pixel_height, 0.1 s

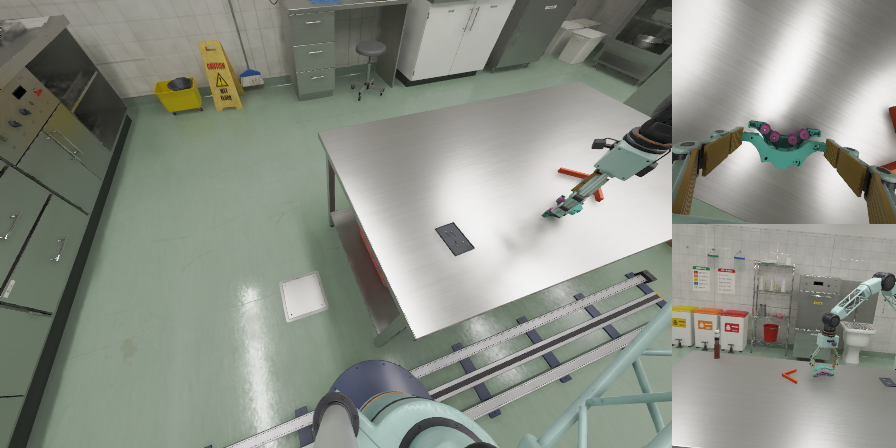R 829 615 516, 1 100 0, 79 -1 61, 148. Base. Head 38 56. Camera 666, 0 83 56, 100 0 0

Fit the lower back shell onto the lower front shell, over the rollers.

R565200049500500500491 B500500500
